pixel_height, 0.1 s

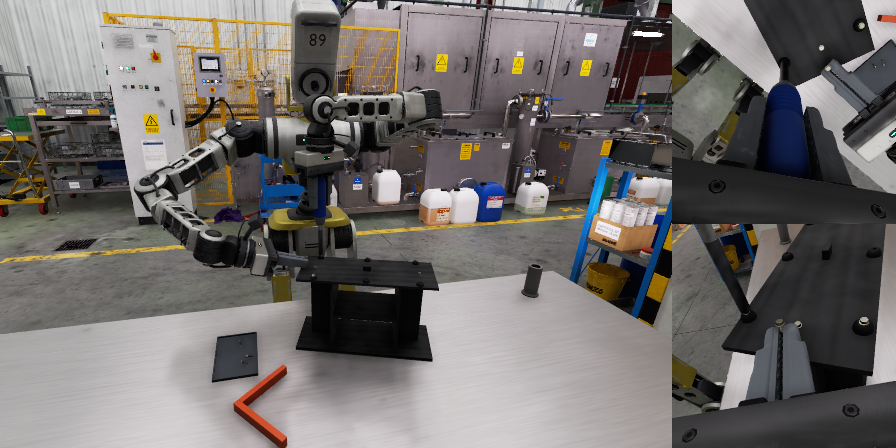R -76 368 757, 91 30 29, 30 0 -95, 2. L -35 234 808, 0 100 1, -73 0 -68, 29. Base. Camera 570, 0 34 94, 100 -1 0

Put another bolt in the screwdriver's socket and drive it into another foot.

R301262200500500501498 L319194352500500500471 B500500500
